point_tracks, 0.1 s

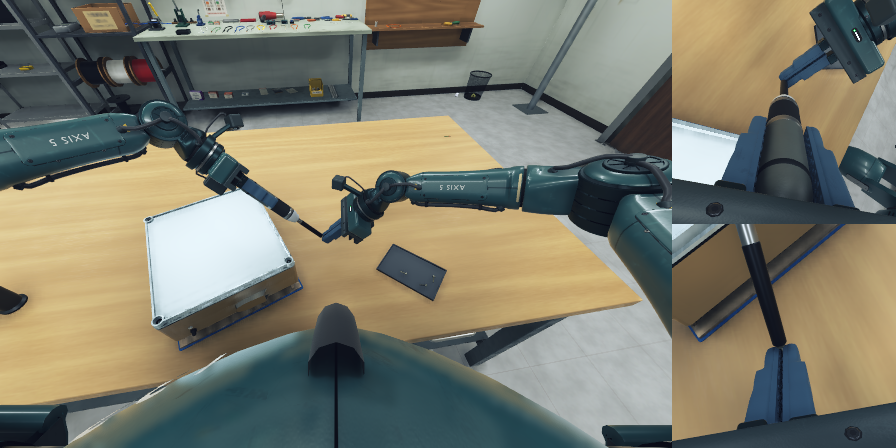R -20 31 598, -66 51 56, -1 -74 67, 2. L -142 -52 505, 65 51 56, 49 28 -82, 29. Base. Head 0 48. Camera 532, 0 -67 -74
0: (361.9, 209.6, 0.532)
1: (326.8, 239.1, 0.591)
2: (326.9, 232.3, 0.606)
10: (213.2, 160.3, 0.438)
11: (270.1, 200.4, 0.485)
12: (264.0, 195.7, 0.525)
base: (0.000, 0.000, 0.000)
head: (0.000, 0.835)

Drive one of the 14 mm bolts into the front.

0: (362.1, 209.2, 0.531)
1: (326.8, 238.5, 0.591)
2: (327.0, 232.2, 0.604)
10: (214.1, 160.0, 0.437)
11: (269.8, 199.7, 0.491)
12: (265.3, 196.3, 0.520)
